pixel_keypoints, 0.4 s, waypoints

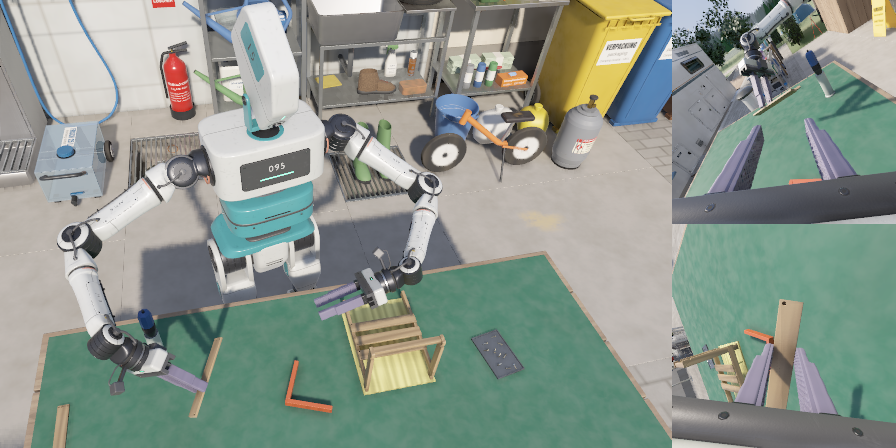R -347 407 1304, 66 55 52, -72 25 65, 29. L -38 223 1382, -92 38 -7, -21 -35 91, 57. Base. Camera 1395, 4 -70 -71

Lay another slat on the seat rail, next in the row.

R357687521405702514400698515 L512616504466624488473642487
